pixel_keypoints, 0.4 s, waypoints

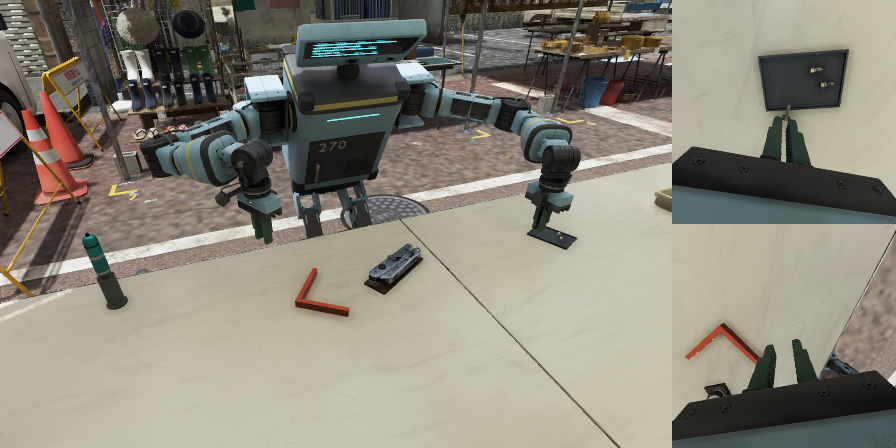R -181 30 955, 2 85 53, -75 -33 57, 24. L 593 6 1116, -1 86 51, 42 46 -78, 8. Base. Camera 1413, -3 -85 -52

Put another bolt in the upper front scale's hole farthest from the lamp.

R421453500 L675443475652500472649494468 B500500500
